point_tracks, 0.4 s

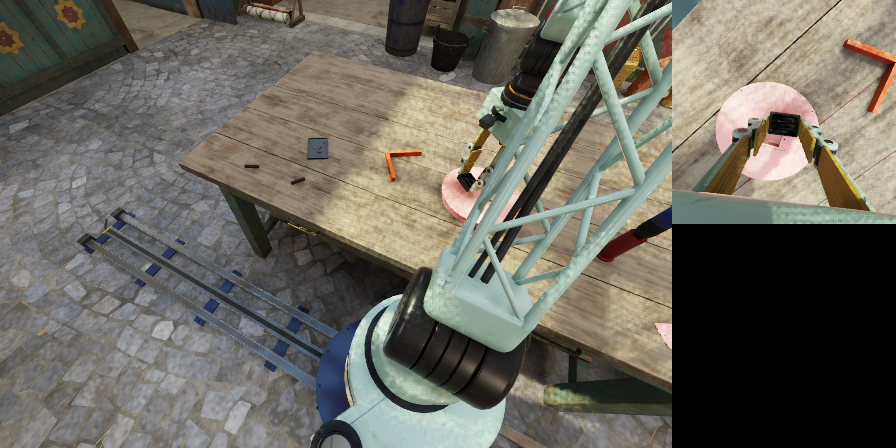R 406 -143 785, -3 56 83, -25 -81 53, 58. Base. Camera 664, 0 -56 -83
0: (492.6, 142.3, 0.685)
1: (478.5, 184.5, 0.764)
2: (464.9, 166.0, 0.805)
base: (0.000, 0.000, 0.000)

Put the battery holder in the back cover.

0: (508.5, 149.7, 0.685)
1: (491.8, 190.4, 0.764)
2: (481.7, 173.6, 0.803)
